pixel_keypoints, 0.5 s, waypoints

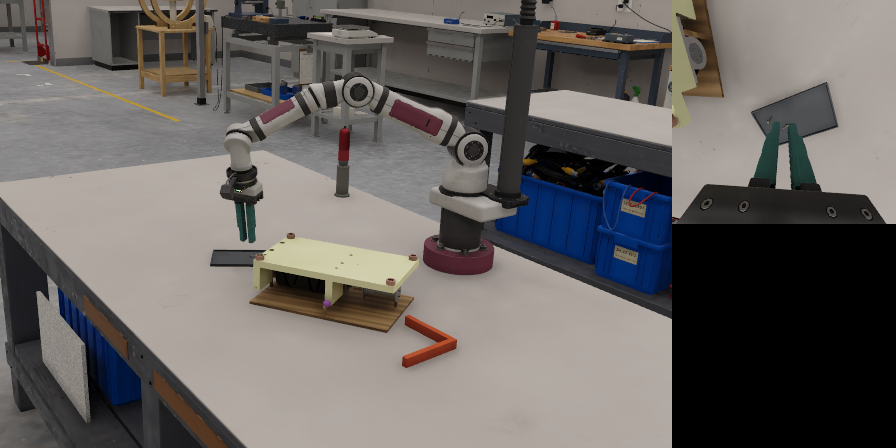R -208 29 1853, 3 89 46, -91 -16 38, 11. Camera 699, 4 -95 -32

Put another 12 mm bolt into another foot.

R411454525415529513409522519
